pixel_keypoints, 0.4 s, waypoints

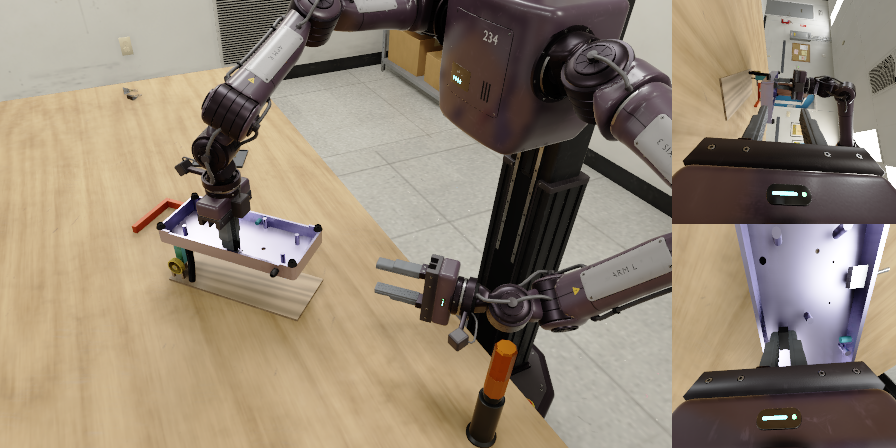R -204 34 1032, 0 80 60, 39 -55 74, 13. L 80 90 899, -94 -21 28, 0 -80 -60, 46. Base. Camera 782, 0 -80 -60

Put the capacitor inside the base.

R387451504392532508398524499 L616604500547555500545598500 B500500500
